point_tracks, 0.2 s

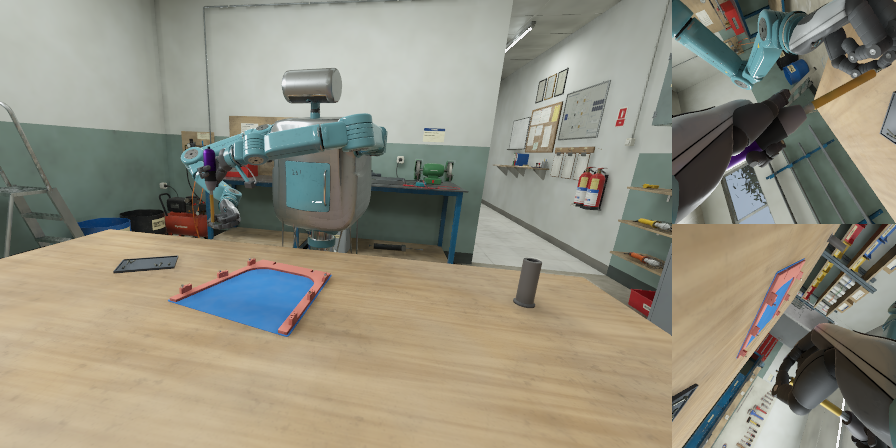R -382 9 939, -43 37 -82, 90 14 -41, 0, tips 17 40 106, 19 52 108, 7 45 63. L -423 -136 889, -89 39 -24, 33 20 -92, 0, tips 65 -96 79, 21 -29 74, 5 -27 62. Base. Camera 353, 4 -97 -24
0: (238.0, 212.4, 1.038)
1: (208.7, 225.4, 0.943)
2: (213.5, 226.3, 0.935)
3: (0.017, 0.040, 0.106)
4: (0.019, 0.052, 0.108)
5: (0.007, 0.045, 0.063)
10: (229.9, 162.3, 0.918)
11: (189.6, 176.7, 0.880)
12: (190.4, 176.2, 0.899)
13: (0.065, -0.096, 0.079)
14: (0.021, -0.029, 0.074)
15: (0.005, -0.027, 0.062)
base: (0.000, 0.000, 0.000)

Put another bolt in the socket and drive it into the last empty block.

0: (238.0, 212.3, 1.038)
1: (208.7, 225.3, 0.943)
2: (213.5, 226.2, 0.935)
3: (0.017, 0.045, 0.104)
4: (0.020, 0.046, 0.105)
5: (0.007, 0.044, 0.063)
10: (229.8, 162.1, 0.918)
11: (189.7, 176.7, 0.880)
12: (190.4, 176.2, 0.899)
13: (0.065, -0.095, 0.080)
14: (0.022, -0.030, 0.067)
15: (0.006, -0.032, 0.057)
